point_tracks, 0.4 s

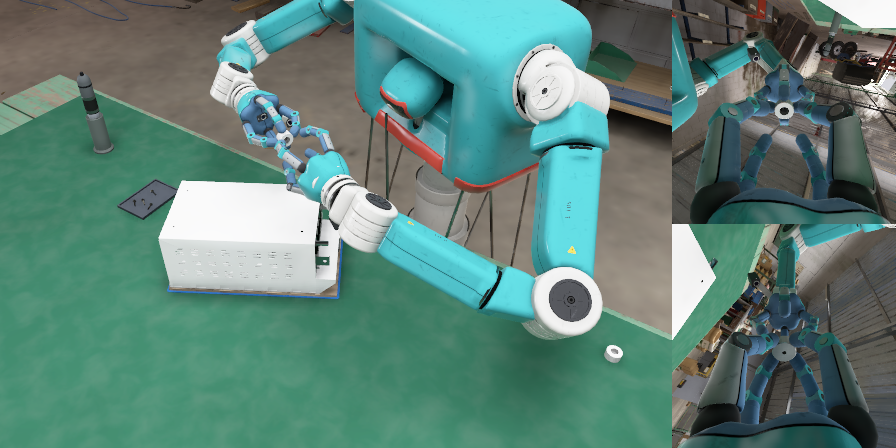R -91 -150 1051, 52 56 -64, -15 -68 -72, 21, tips 0 -17 122, 17 0 122, 0 17 123, -17 0 122. L -65 -123 1018, -52 -56 65, -49 81 31, 45, tips 0 29 123, 29 0 123, 0 -29 123, -29 0 123. Base. Camera 848, 0 -75 -66
0: (251.6, 104.8, 1.128)
1: (284.5, 144.7, 1.066)
2: (279.4, 126.1, 1.037)
3: (0.000, -0.017, 0.122)
4: (0.017, 0.000, 0.122)
5: (0.000, 0.017, 0.123)
6: (-0.017, 0.000, 0.122)
10: (333.2, 186.9, 0.941)
11: (286.8, 165.7, 1.029)
12: (305.2, 132.2, 1.008)
13: (0.000, 0.029, 0.123)
14: (0.029, 0.000, 0.123)
15: (0.000, -0.029, 0.123)
16: (-0.029, 0.000, 0.123)
base: (0.000, 0.000, 0.000)

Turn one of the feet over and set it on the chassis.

0: (251.7, 104.7, 1.128)
1: (283.7, 141.3, 1.060)
2: (280.4, 129.6, 1.042)
3: (0.000, -0.009, 0.118)
4: (0.006, -0.001, 0.117)
5: (0.000, 0.005, 0.117)
6: (-0.008, -0.001, 0.118)
10: (329.0, 183.3, 0.949)
11: (283.2, 162.5, 1.037)
12: (301.5, 129.2, 1.016)
13: (0.000, 0.030, 0.123)
14: (0.030, 0.000, 0.123)
15: (0.000, -0.030, 0.123)
16: (-0.030, 0.000, 0.123)
